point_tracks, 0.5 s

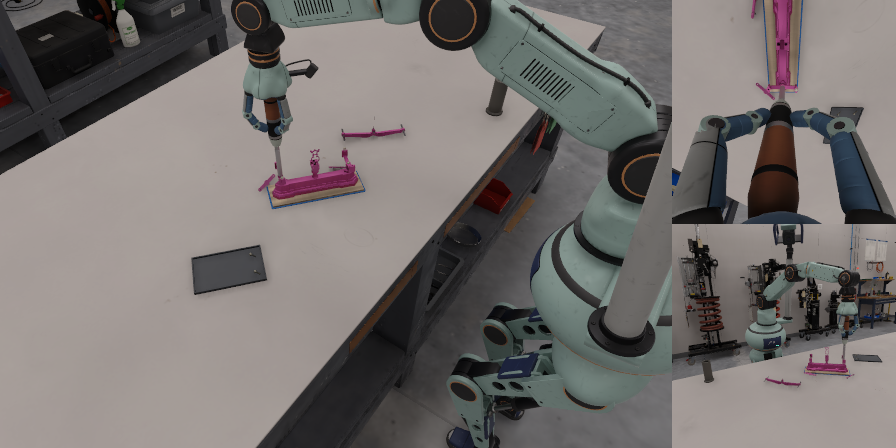R -133 -207 1064, 1 68 73, -26 71 -65, 22, tips 0 -25 145, 15 7 144, -15 7 144. Base. Camera 836, -1 -69 -73
0: (265.6, 73.7, 0.976)
1: (275.1, 118.9, 1.078)
2: (268.3, 130.7, 1.050)
3: (0.000, -0.025, 0.145)
4: (0.015, 0.007, 0.144)
5: (-0.015, 0.007, 0.144)
base: (0.000, 0.000, 0.000)

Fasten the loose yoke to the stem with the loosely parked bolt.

0: (266.5, 78.8, 0.985)
1: (274.5, 125.5, 1.081)
2: (270.2, 133.0, 1.063)
3: (0.001, 0.004, 0.129)
4: (-0.012, -0.015, 0.120)
5: (0.007, -0.009, 0.127)
